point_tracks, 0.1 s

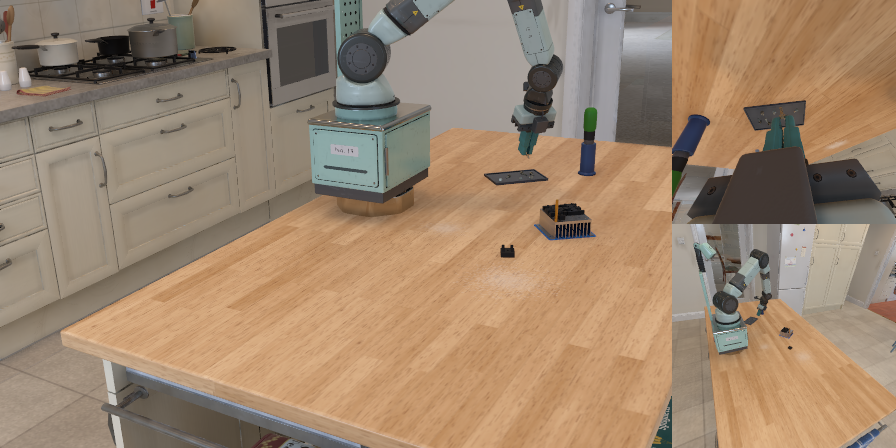R 489 -195 2039, -5 75 66, -97 13 -22, 6. Camera 642, -4 -94 -34
0: (534.9, 108.0, 1.960)
1: (529.4, 146.8, 2.042)
2: (520.0, 147.9, 2.036)

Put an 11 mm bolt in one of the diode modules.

0: (545.2, 110.0, 1.931)
1: (533.4, 147.7, 2.017)
2: (526.8, 148.8, 2.010)
